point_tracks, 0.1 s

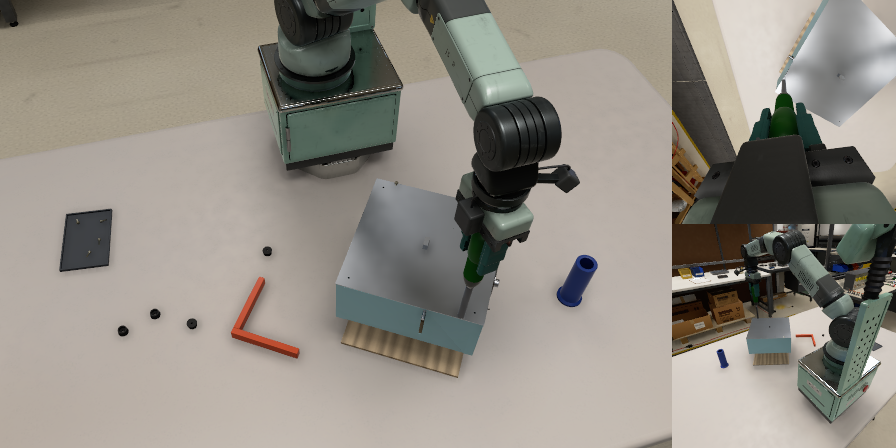R 197 40 888, -1 62 78, -39 -72 57, 34. Camera 1085, 0 -62 -78
0: (496.3, 194.7, 0.794)
1: (489.1, 267.3, 0.873)
2: (468.4, 237.7, 0.904)

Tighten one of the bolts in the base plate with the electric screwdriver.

0: (496.1, 195.1, 0.795)
1: (482.3, 258.3, 0.883)
2: (474.6, 247.2, 0.895)
